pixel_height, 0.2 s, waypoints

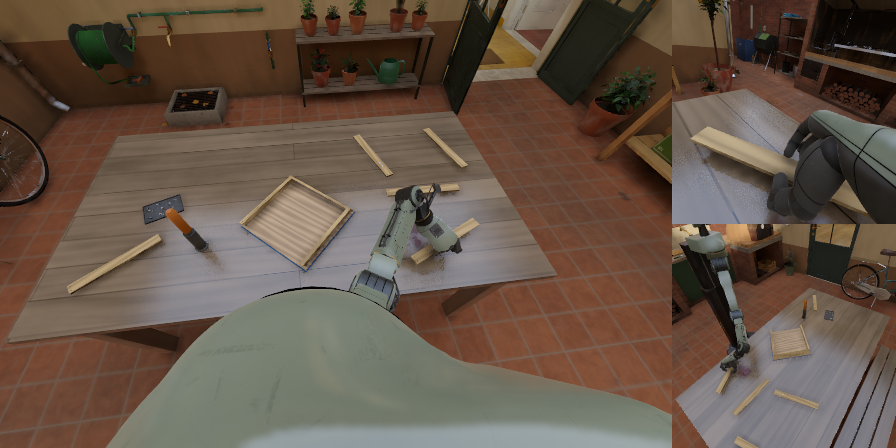R 395 804 449, 38 90 20, 54 -4 -84, 16, tips 23 31 130, 24 79 131, 8 54 76, -13 51 68. Base. Head -12 57. Camera 836, 0 84 55, 100 0 0

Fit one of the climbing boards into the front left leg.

R442240036499497500485t501518492i503483492m500500500r500500500
